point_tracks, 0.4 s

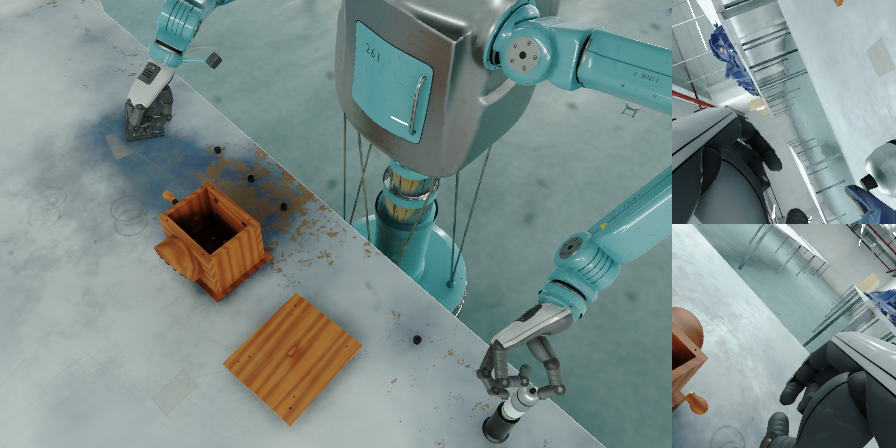R -364 -186 1130, -12 70 70, -59 52 -62, 3, tips 18 34 107, 18 60 108, 6 43 74. L 259 247 784, 0 97 -22, 100 2 9, 26, tips 16 -18 107, 17 -72 108, 6 -44 74. Base. Camera 1042, 1 -59 -80
0: (145.5, 76.5, 1.045)
1: (157.1, 127.3, 1.137)
2: (148.0, 132.1, 1.123)
3: (0.018, 0.034, 0.107)
4: (0.018, 0.060, 0.108)
5: (0.006, 0.043, 0.074)
10: (515.5, 313.7, 0.811)
11: (537.9, 401.1, 0.786)
12: (506.1, 401.5, 0.782)
13: (0.016, -0.018, 0.107)
14: (0.017, -0.072, 0.108)
15: (0.006, -0.044, 0.074)
base: (0.000, 0.000, 0.000)

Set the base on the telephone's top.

0: (145.5, 76.5, 1.045)
1: (157.0, 127.3, 1.137)
2: (148.1, 132.1, 1.123)
5: (0.006, 0.044, 0.075)
10: (462.7, 310.3, 0.820)
11: (494.7, 389.5, 0.812)
12: (477.0, 395.5, 0.805)
13: (0.017, -0.031, 0.103)
14: (0.019, -0.058, 0.102)
15: (0.006, -0.044, 0.071)
